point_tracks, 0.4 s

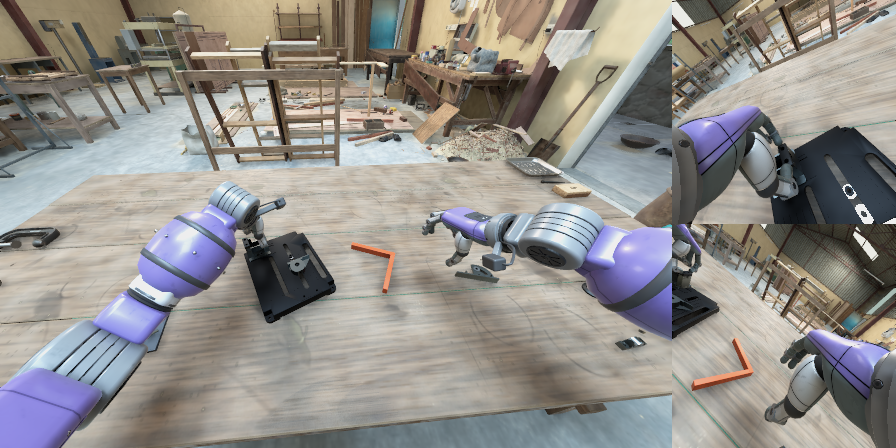R 237 48 513, -8 57 82, -33 -79 52, 70, tips 15 4 125, 24 89 125, 6 89 126, -10 40 66. L -209 40 632, 10 73 68, 49 56 -67, 20, tips 17 -23 107, 17 -70 107, 7 -45 63, -10 -43 56. Base. Head -5 41. Camera 515, 0 -76 -65
0: (468.0, 212.2, 0.415)
1: (450.2, 261.2, 0.490)
2: (427.9, 228.3, 0.536)
3: (0.015, 0.004, 0.125)
4: (0.024, 0.089, 0.125)
5: (0.006, 0.089, 0.126)
6: (-0.010, 0.040, 0.066)
10: (244.9, 203.8, 0.550)
11: (262.6, 241.5, 0.619)
12: (258.9, 233.0, 0.645)
13: (0.017, -0.023, 0.107)
14: (0.017, -0.070, 0.107)
15: (0.007, -0.045, 0.063)
16: (-0.010, -0.043, 0.056)
base: (0.000, 0.000, 0.000)
head: (-0.086, 0.711)

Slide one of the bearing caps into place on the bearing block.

0: (468.0, 212.2, 0.415)
1: (450.3, 261.3, 0.490)
2: (427.8, 228.3, 0.537)
4: (0.023, 0.090, 0.125)
6: (-0.010, 0.041, 0.065)
10: (245.1, 204.8, 0.551)
11: (262.0, 240.6, 0.625)
12: (259.7, 235.3, 0.641)
13: (0.017, -0.030, 0.105)
14: (0.018, -0.064, 0.105)
15: (0.007, -0.044, 0.063)
16: (-0.010, -0.042, 0.056)
